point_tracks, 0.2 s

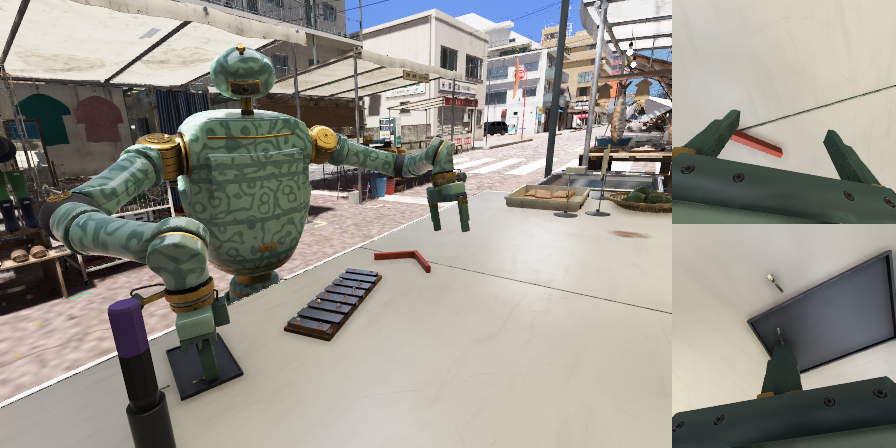R -201 234 554, 12 96 27, -35 -21 91, 0. L 323 8 974, 17 98 8, 38 1 -93, 105. Base. Camera 374, -5 -97 -25
0: (192.7, 301.9, 0.522)
1: (210.2, 372.5, 0.545)
2: (209.9, 365.1, 0.564)
10: (443.4, 183.9, 0.965)
11: (465.6, 226.4, 0.917)
12: (435.2, 225.6, 1.032)
base: (0.000, 0.000, 0.000)

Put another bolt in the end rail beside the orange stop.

0: (190.1, 301.8, 0.521)
1: (207.8, 372.5, 0.544)
2: (207.4, 365.1, 0.562)
10: (443.4, 183.9, 0.965)
11: (465.6, 226.4, 0.917)
12: (435.3, 225.7, 1.032)
